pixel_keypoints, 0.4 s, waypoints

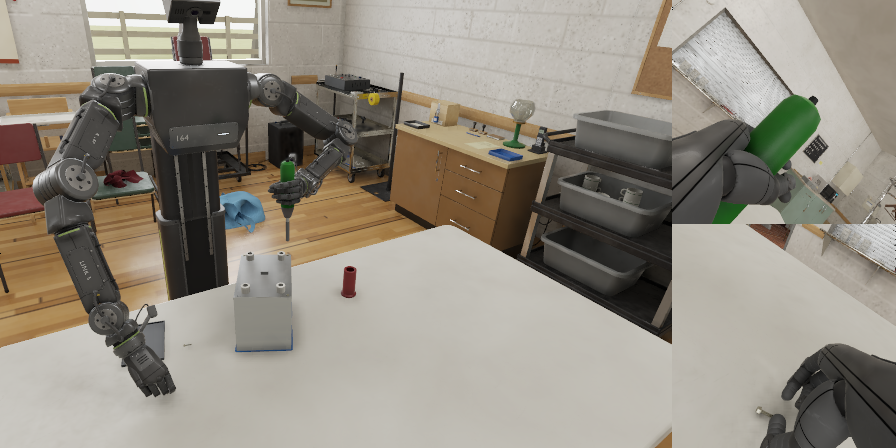R -375 361 972, 12 80 59, 73 33 -60, 8, tips 15 24 91, 15 53 92, 6 37 63, -8 34 55, -18 33 50. L -162 -94 1111, -76 15 -64, -66 -14 74, 0, tips 13 -45 102, 17 -64 105, 4 -38 104, -10 -50 102, -24 -50 91. Base. Camera 791, 5 -90 -44

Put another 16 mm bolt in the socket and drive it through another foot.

R311690501329738498333745503t502513493i504482490m500500497r500500497l501500499 L473436500434443500438444500t499474485i500507500m501509496r500500500l501501500 B500500500
